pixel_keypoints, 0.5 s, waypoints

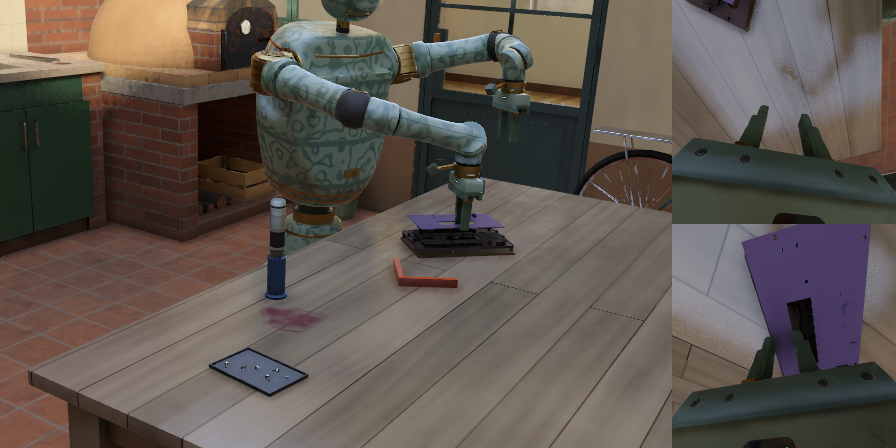R 312 -2 2071, -5 95 30, -22 -31 93, 27. L 473 -243 2309, -5 95 30, -39 -29 87, 43. Base. Camera 692, 5 -95 -30

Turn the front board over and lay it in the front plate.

R633439499631513501625506497 L674303500 B500500500
